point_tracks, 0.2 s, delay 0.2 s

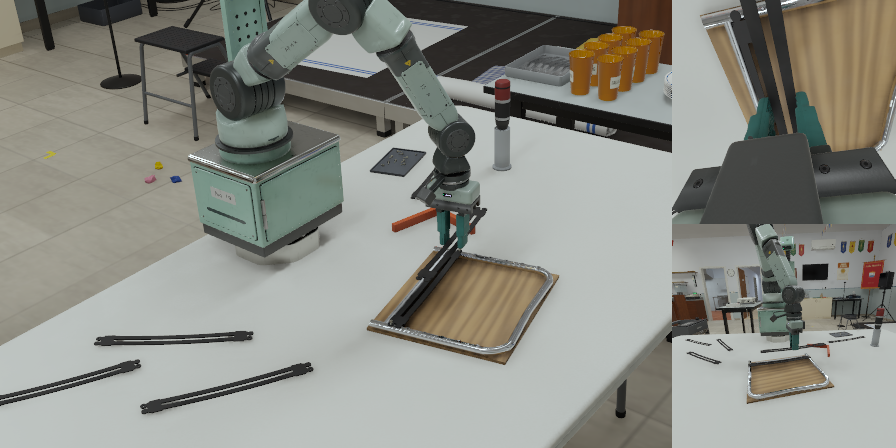R 231 28 1816, 8 88 47, 87 17 -46, 27. Camera 1006, -8 -88 -47
0: (451.5, 182.7, 1.759)
1: (441.6, 235.4, 1.827)
2: (463.7, 239.6, 1.806)

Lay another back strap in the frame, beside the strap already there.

0: (450.0, 187.0, 1.756)
1: (441.5, 239.9, 1.822)
2: (460.9, 243.7, 1.803)
